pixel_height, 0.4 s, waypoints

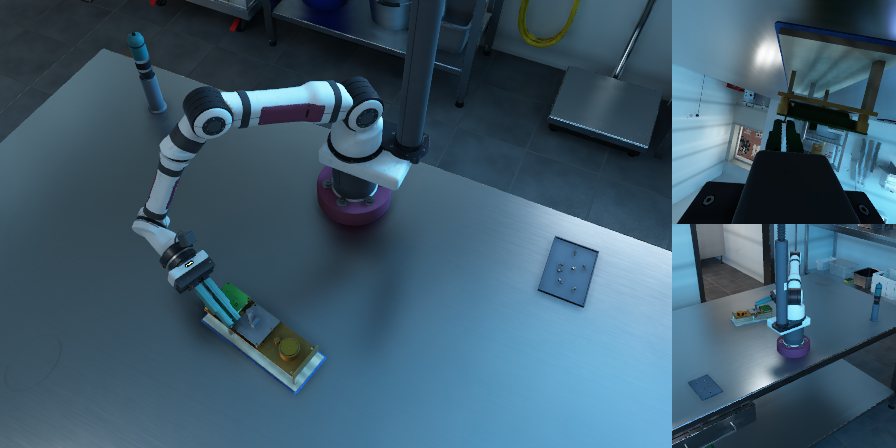R -198 1045 521, 67 28 -69, 69 13 72, 6. Camera 1128, 0 82 58, 100 0 0

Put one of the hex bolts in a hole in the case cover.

R230318080504500502494
